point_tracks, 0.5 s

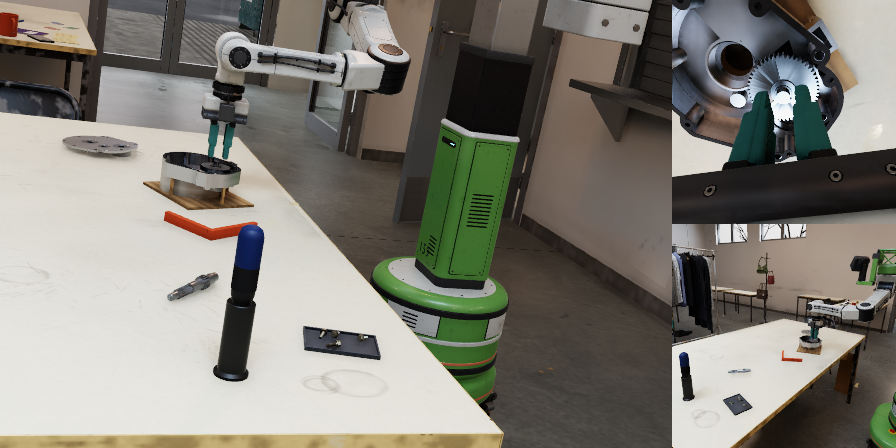R -258 -158 2054, -19 94 27, 96 12 24, 20. Base. Camera 553, 17 -95 -27
0: (225.8, 97.5, 2.021)
1: (208.2, 149.8, 2.049)
2: (226.5, 152.3, 2.058)
base: (0.000, 0.000, 0.000)

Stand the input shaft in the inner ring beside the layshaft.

0: (227.9, 80.0, 2.010)
1: (210.2, 132.8, 2.038)
2: (228.5, 135.5, 2.048)
